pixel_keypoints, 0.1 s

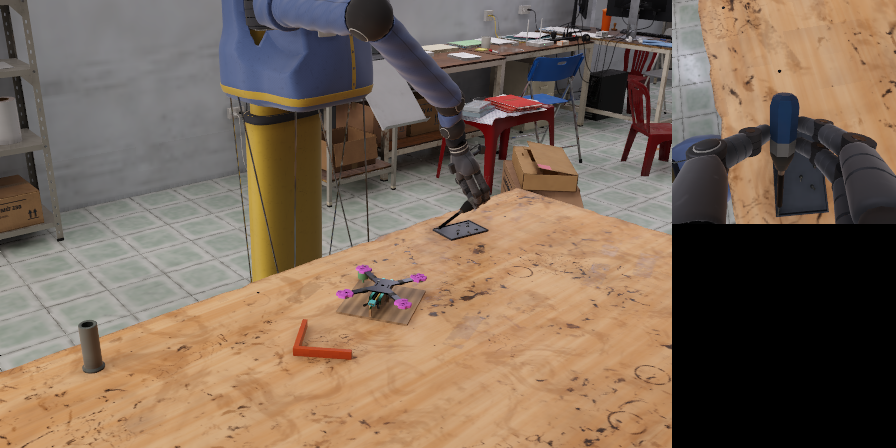R 442 -82 2313, 35 79 50, 39 36 -85, 28, tips 0 -27 176, 15 23 178, -15 24 178. Base. Camera 893, 0 -93 -38

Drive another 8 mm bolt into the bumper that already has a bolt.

R628414499635459496640465501t500523491i500481493m500481493 B500500500
